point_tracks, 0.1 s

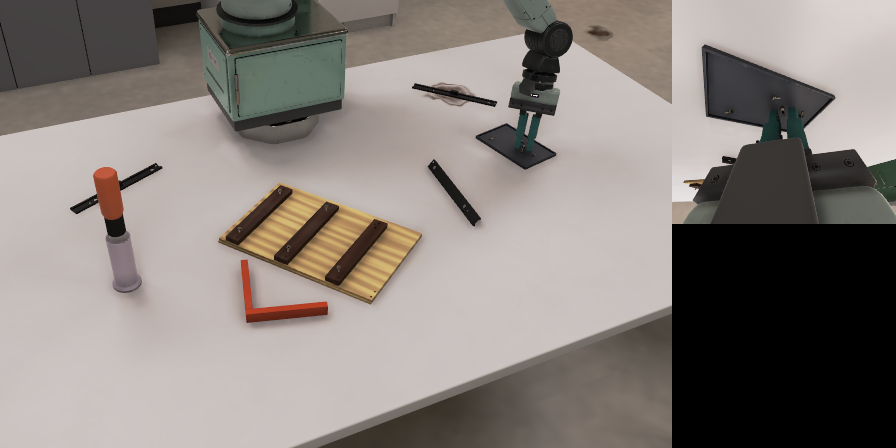R 401 -172 1605, -13 92 37, 94 23 -24, 13. Camera 884, 2 -78 -63
0: (535.9, 86.6, 1.561)
1: (515.5, 140.7, 1.609)
2: (531.1, 143.8, 1.601)

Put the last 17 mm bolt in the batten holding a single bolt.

0: (536.5, 83.6, 1.562)
1: (516.0, 138.3, 1.606)
2: (531.6, 141.3, 1.598)
